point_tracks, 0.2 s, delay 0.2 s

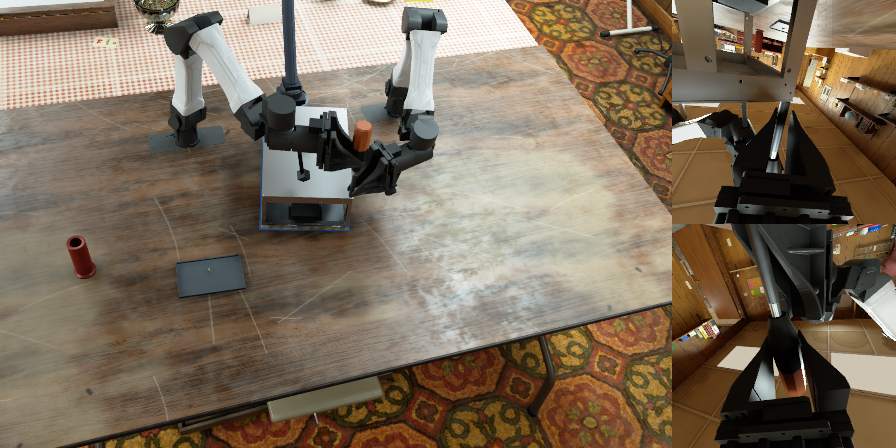R 47 -144 1491, 99 8 7, 2 -77 64, 36. L 42 -77 1571, -88 39 -28, 48 71 -52, 17. Camera 2071, 9 -62 -78
0: (301.8, 152.9, 1.483)
1: (356.6, 166.5, 1.473)
2: (356.4, 148.5, 1.509)
10: (397.4, 170.4, 1.605)
11: (357.1, 195.0, 1.561)
12: (349.1, 183.9, 1.581)

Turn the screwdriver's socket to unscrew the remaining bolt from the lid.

0: (301.8, 152.8, 1.483)
1: (356.6, 164.8, 1.477)
2: (356.5, 150.1, 1.506)
10: (398.5, 172.5, 1.601)
11: (356.1, 195.1, 1.561)
12: (349.0, 183.7, 1.581)
